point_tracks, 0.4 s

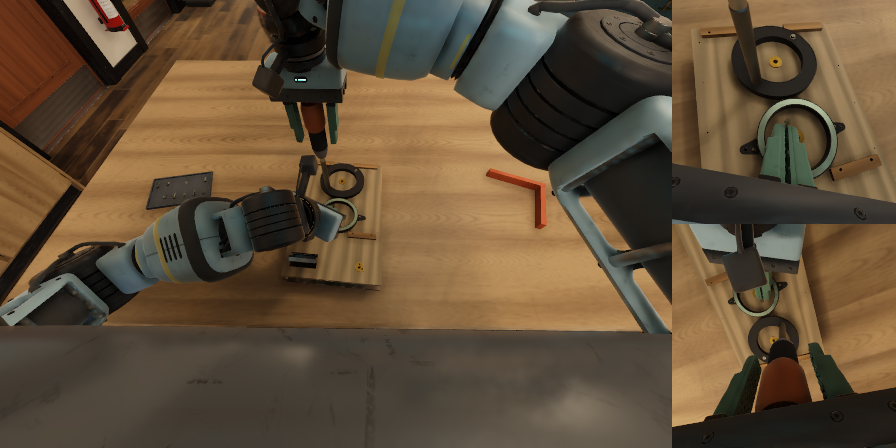R -35 -160 422, 8 53 85, -98 -10 16, 52. L -12 -26 509, 34 -11 93, 86 43 -26, 2. Base. Camera 471, 0 -51 -86
0: (302.0, 58.8, 0.321)
1: (335.3, 134.4, 0.416)
2: (296.2, 132.7, 0.428)
10: (303.6, 215.1, 0.397)
11: (333.7, 213.0, 0.506)
12: (325.1, 208.8, 0.512)
base: (0.000, 0.000, 0.000)

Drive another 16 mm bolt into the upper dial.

0: (301.4, 59.1, 0.322)
1: (326.8, 143.0, 0.408)
2: (303.3, 123.9, 0.440)
10: (304.4, 217.6, 0.409)
11: (332.2, 216.4, 0.520)
12: (324.4, 212.6, 0.525)
